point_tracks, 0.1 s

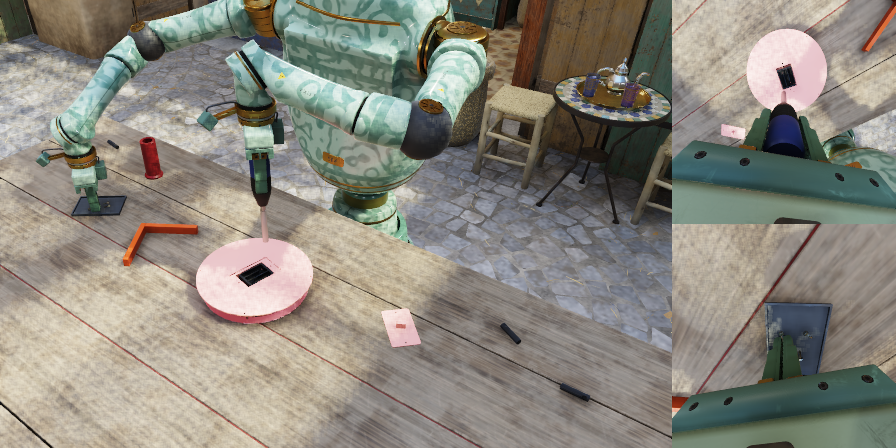R -586 -45 1426, -1 80 60, -30 -57 76, 1. L -138 -81 1070, -2 81 59, -17 -58 79, 37. Base. Camera 836, 1 -80 -60
0: (81.9, 162.0, 1.355)
1: (94.0, 207.0, 1.418)
2: (94.1, 202.2, 1.434)
10: (255.5, 118.6, 1.000)
11: (258.3, 170.6, 1.093)
12: (260.6, 187.0, 1.048)
base: (0.000, 0.000, 0.000)

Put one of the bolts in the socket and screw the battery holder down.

0: (82.0, 161.9, 1.355)
1: (94.0, 206.8, 1.419)
2: (94.1, 202.3, 1.434)
10: (255.6, 118.1, 0.999)
11: (258.5, 171.4, 1.088)
12: (260.3, 185.0, 1.051)
